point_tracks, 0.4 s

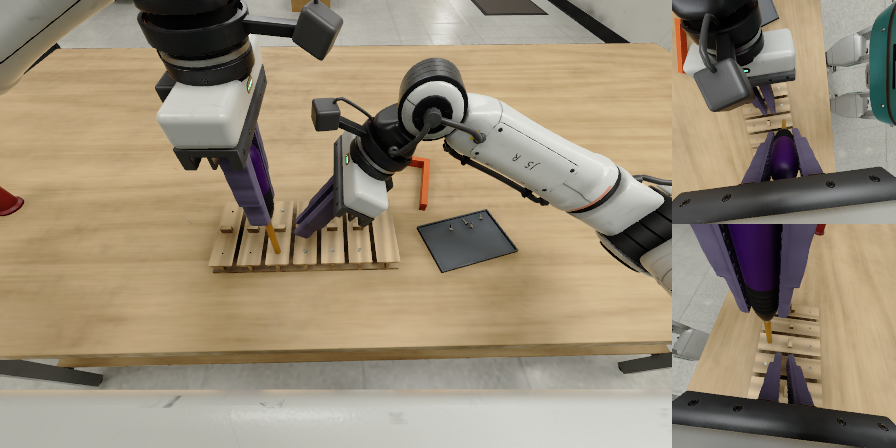R -51 2 444, -56 48 68, 0 -82 58, 11. L -95 -26 345, 0 57 82, 1 82 -57, 31. Base. Camera 421, 0 -58 -82
0: (347.3, 181.1, 0.363)
1: (303.3, 232.2, 0.435)
2: (304.5, 216.7, 0.453)
10: (230.7, 118.0, 0.247)
11: (256.9, 218.8, 0.330)
12: (263.0, 187.2, 0.360)
base: (0.000, 0.000, 0.000)

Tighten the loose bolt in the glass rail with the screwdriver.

0: (347.2, 181.7, 0.365)
1: (303.5, 232.7, 0.437)
2: (304.7, 217.2, 0.455)
10: (232.1, 121.2, 0.250)
11: (259.4, 210.3, 0.342)
12: (261.9, 198.1, 0.353)
